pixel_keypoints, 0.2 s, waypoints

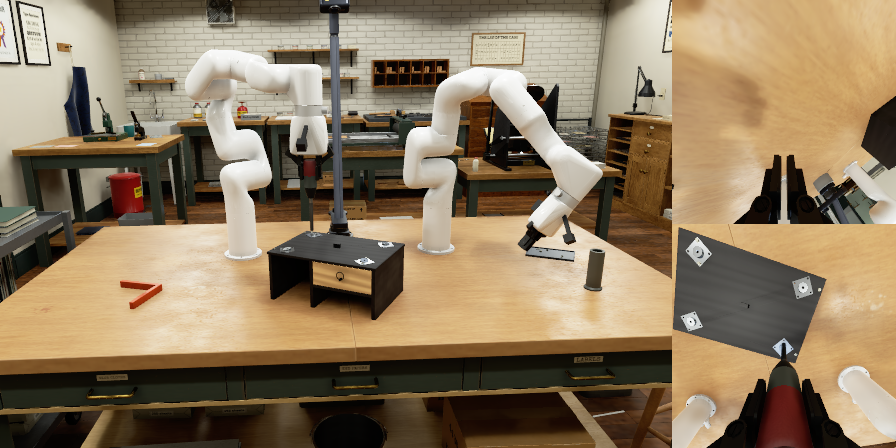R -72 -147 1448, 1 97 26, -99 -3 16, 36. L 571 52 1559, -56 78 29, -71 -27 -65, 5. Camera 585, -1 -96 -27

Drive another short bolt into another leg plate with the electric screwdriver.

R472353500477419502470419498 L720475526694522521697523527
